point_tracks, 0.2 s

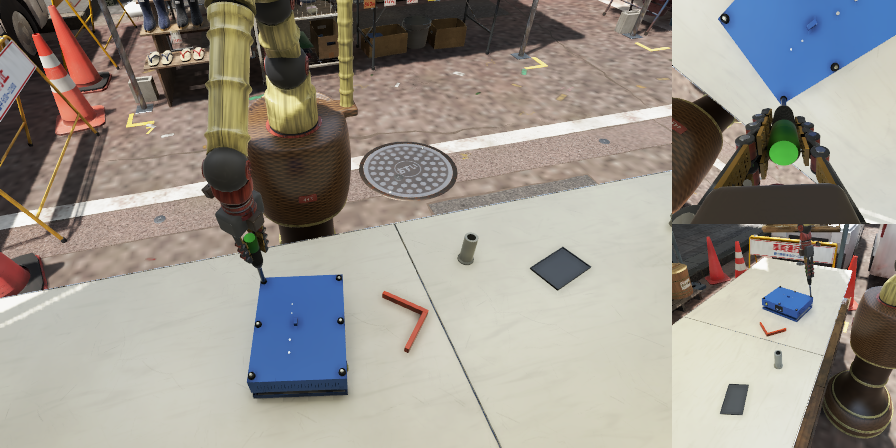R -195 60 963, 0 57 82, -51 71 -49, 30. Base. Camera 961, -4 -71 -70
0: (242.4, 219.0, 0.865)
1: (258.4, 240.9, 0.976)
2: (245.4, 256.6, 0.951)
base: (0.000, 0.000, 0.000)

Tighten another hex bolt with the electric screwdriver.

0: (243.3, 220.5, 0.871)
1: (255.3, 246.7, 0.974)
2: (250.1, 253.0, 0.964)
